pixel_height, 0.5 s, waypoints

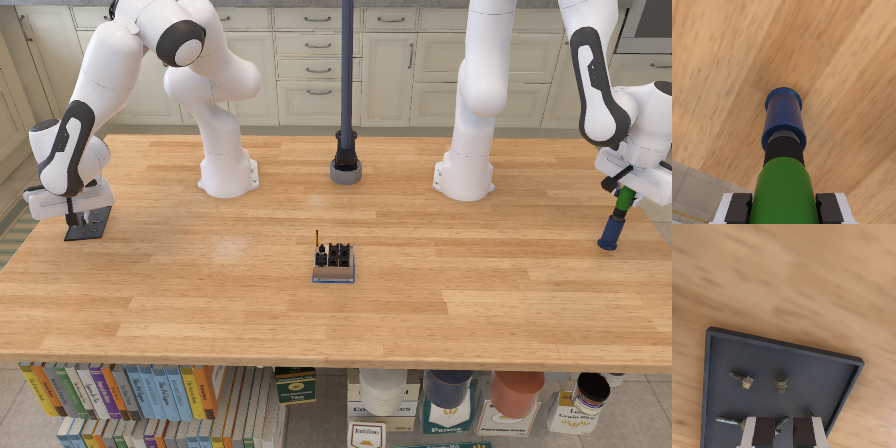R -692 853 1136, 0 100 0, -93 0 -37, 10. L 716 739 1076, 0 100 1, -48 -1 88, 35. Camera 894, 0 61 79, 100 0 0

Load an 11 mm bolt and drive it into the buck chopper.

R082226016500502500500 L626196154499500500465
